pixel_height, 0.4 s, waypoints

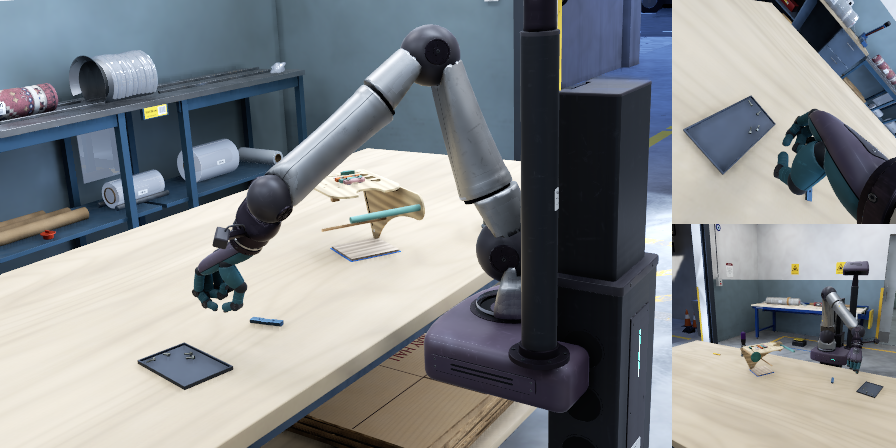R -232 549 1364, 0 100 -1, -87 1 50, 2, tips 17 34 106, 18 59 108, 6 43 74, -9 40 66, -21 39 60. Base. Camera 622, -2 28 96, 100 6 0

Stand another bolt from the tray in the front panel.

R210314072500527500499i500500500m500500500r500500500l500500500 B500500500
